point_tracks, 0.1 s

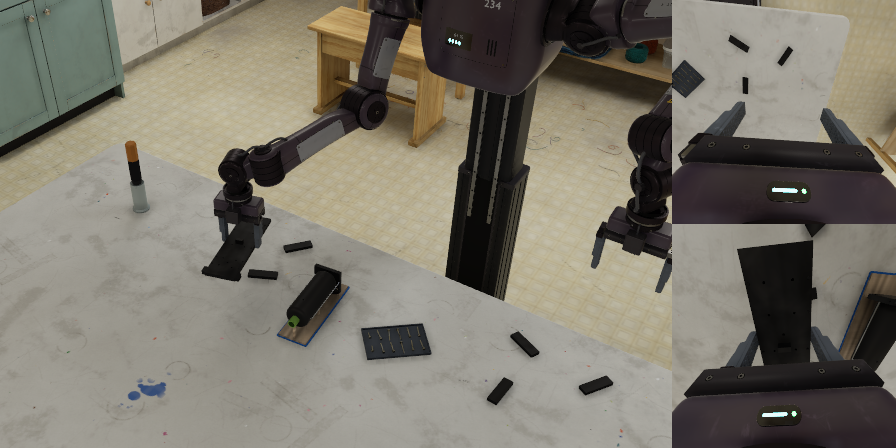R -228 36 1918, -1 79 61, 96 18 -22, 74. L 542 91 1471, -1 79 61, 83 35 -43, 110. Base. Camera 1332, 1 -79 -61
0: (237.6, 197.6, 1.845)
1: (222.6, 234.3, 1.928)
2: (258.9, 241.6, 1.907)
10: (642.8, 220.4, 1.398)
11: (662.1, 285.1, 1.443)
12: (592.7, 259.0, 1.500)
base: (0.000, 0.000, 0.000)

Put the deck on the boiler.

0: (238.5, 197.7, 1.843)
1: (225.4, 234.8, 1.925)
2: (257.8, 241.4, 1.906)
10: (644.5, 221.8, 1.398)
11: (663.6, 286.4, 1.443)
12: (594.2, 260.2, 1.499)
